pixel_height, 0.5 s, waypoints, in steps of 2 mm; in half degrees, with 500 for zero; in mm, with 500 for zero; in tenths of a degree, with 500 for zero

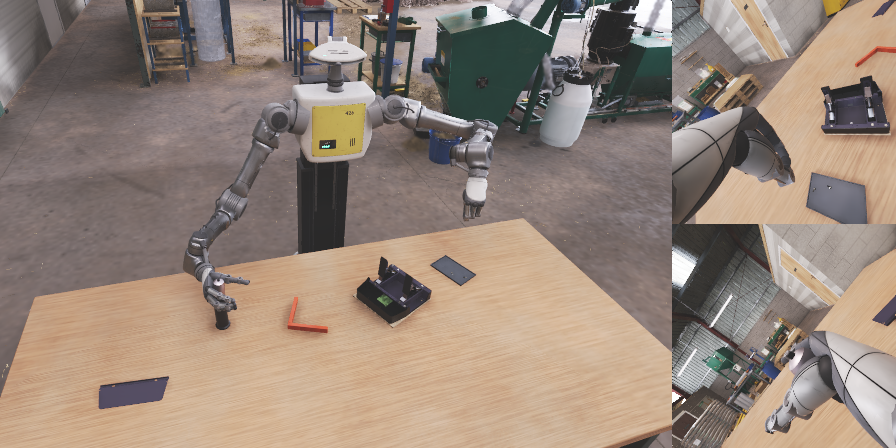R -265 962 972, 97 -1 -24, -24 -3 -97, 82, tips 11 3 136, 25 103 137, 6 99 135, -13 93 133. L 490 874 1269, 0 100 0, 16 0 99, 0, tips 19 -46 122, 20 -56 123, 7 -48 70, -11 -45 63. Base. Camera 1892, 2 58 81, 100 -4 0

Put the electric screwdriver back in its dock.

R237290465501500501522t499486497i500509498m501514500r502521498 L465218509500500500501t500498499i500502498m500500500r500499499 B500499500
